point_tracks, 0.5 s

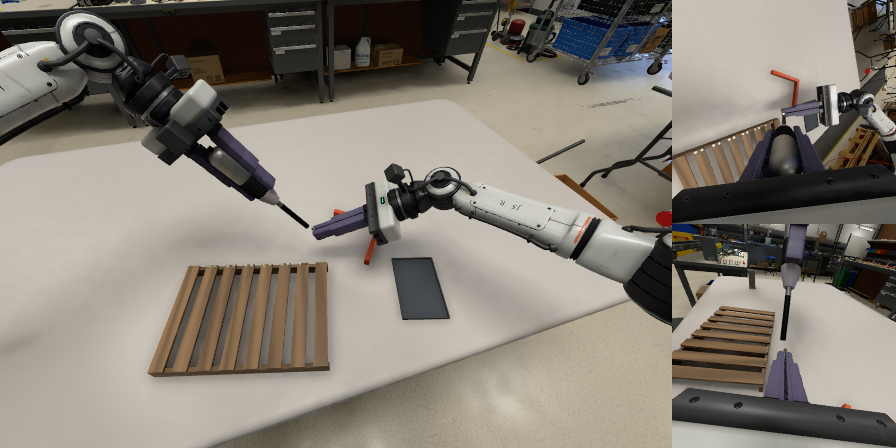R -34 17 580, -88 31 37, 2 -74 67, 2. L -136 -66 478, 59 55 59, 81 -38 -45, 36. Base. Head 1 48. Camera 539, 0 -67 -74
0: (371.2, 212.7, 0.537)
1: (318.8, 234.7, 0.573)
2: (319.4, 227.0, 0.588)
10: (197.0, 134.8, 0.407)
11: (268.7, 178.3, 0.466)
12: (247.0, 192.3, 0.491)
base: (0.000, 0.000, 0.000)
head: (0.023, 0.838)

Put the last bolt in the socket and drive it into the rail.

0: (369.3, 211.0, 0.522)
1: (315.8, 233.3, 0.560)
2: (316.4, 226.0, 0.573)
10: (196.7, 134.2, 0.406)
11: (266.5, 179.1, 0.467)
12: (248.7, 190.7, 0.488)
